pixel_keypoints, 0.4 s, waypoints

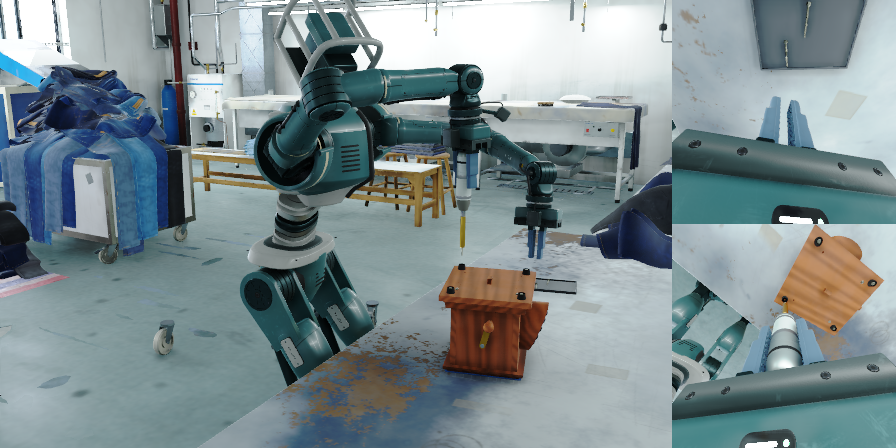R 272 -90 1468, 6 96 26, 43 21 -88, 31. L 518 77 1821, -3 99 12, 83 10 -54, 11. Base. Camera 623, -2 -97 -24

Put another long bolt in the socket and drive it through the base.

R627348500625433491631435509 L700491507705559516692558512 B500500500
